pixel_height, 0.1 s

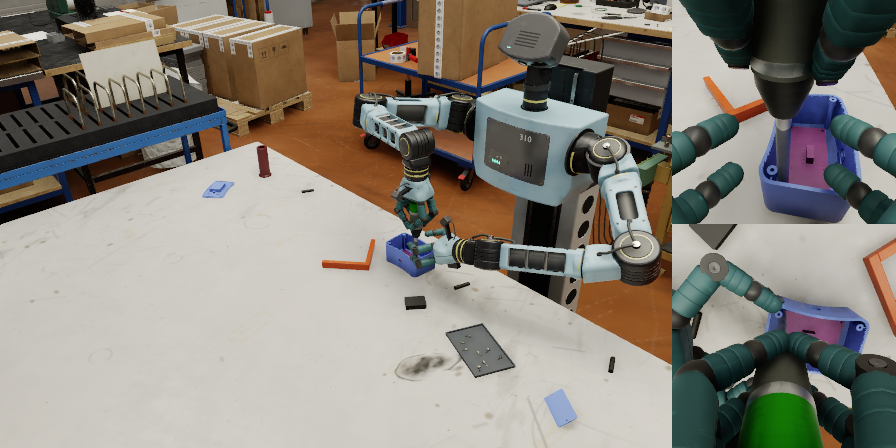R 159 772 1290, 0 100 0, -74 0 68, 0, tips 21 -4 126, 19 8 128, -19 10 129, -19 -13 130. L 166 837 1284, -66 29 69, 72 0 69, 54, tips 19 35 118, 19 -35 118, -19 -35 118, -19 35 118. Base. Camera 929, -3 51 86, 100 6 0

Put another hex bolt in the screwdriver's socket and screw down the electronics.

R414222156500500500500t497512492i500472480m500470479r500533478 L417245092500500500501t500500500i500500500m500500500r500500500 B500500500
